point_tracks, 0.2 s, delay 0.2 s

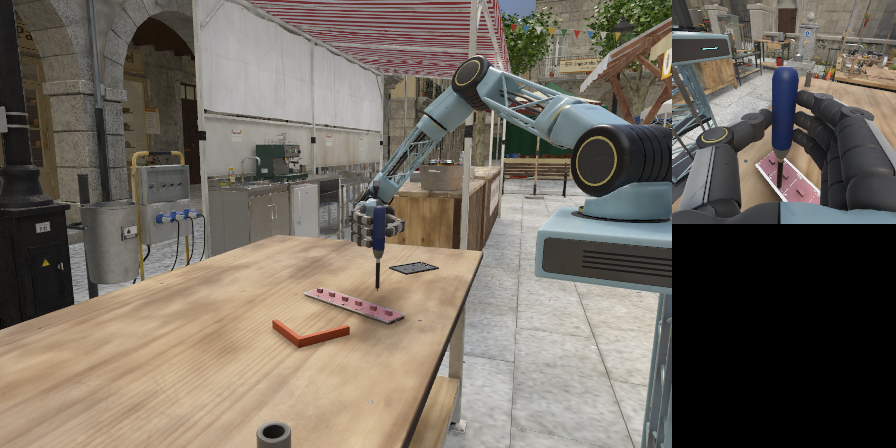R 107 18 1141, 0 29 -96, -100 0 0, 25, tips 0 -26 175, 30 23 178, 0 22 178, -30 22 178. Base. Camera 1177, 0 -99 -16
0: (373.4, 216.8, 1.256)
1: (386.1, 230.0, 1.141)
2: (368.2, 230.0, 1.141)
3: (0.000, -0.026, 0.175)
4: (0.030, 0.023, 0.178)
5: (0.000, 0.022, 0.178)
6: (-0.030, 0.022, 0.178)
base: (0.000, 0.000, 0.000)

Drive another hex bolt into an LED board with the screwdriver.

0: (378.8, 227.8, 1.229)
1: (378.8, 236.7, 1.110)
2: (366.7, 236.2, 1.117)
3: (0.000, -0.001, 0.165)
4: (0.030, 0.009, 0.174)
5: (0.000, 0.009, 0.173)
6: (-0.030, 0.008, 0.172)
